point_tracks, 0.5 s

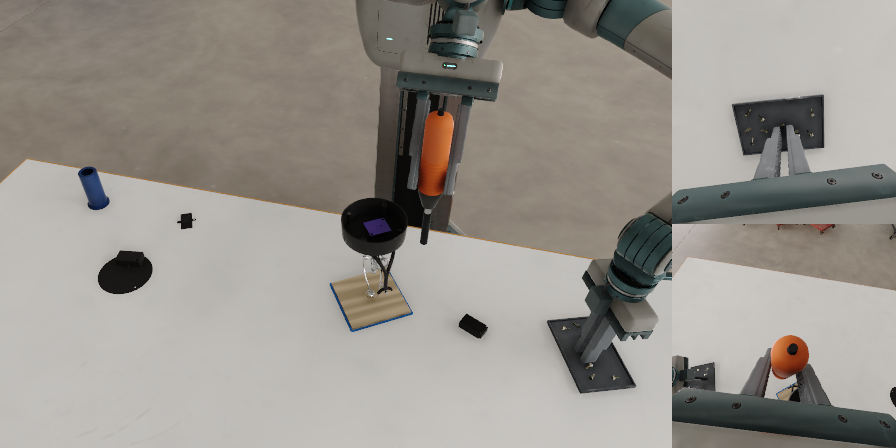R 128 -55 786, -14 98 15, -97 -17 19, 36. L 433 219 1007, -6 73 68, 15 68 -72, 10. Base. Camera 1626, -1 -73 -68
0: (445.2, 92.0, 0.769)
1: (451.0, 185.4, 0.781)
2: (409.2, 178.8, 0.792)
10: (612.6, 305.5, 0.926)
11: (590.0, 357.3, 0.996)
12: (581.9, 342.7, 1.018)
base: (0.000, 0.000, 0.000)

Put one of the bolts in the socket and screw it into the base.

0: (445.3, 91.0, 0.768)
1: (447.4, 183.9, 0.781)
2: (412.9, 178.5, 0.790)
10: (612.4, 305.5, 0.926)
11: (588.5, 354.9, 1.000)
12: (583.1, 345.1, 1.014)
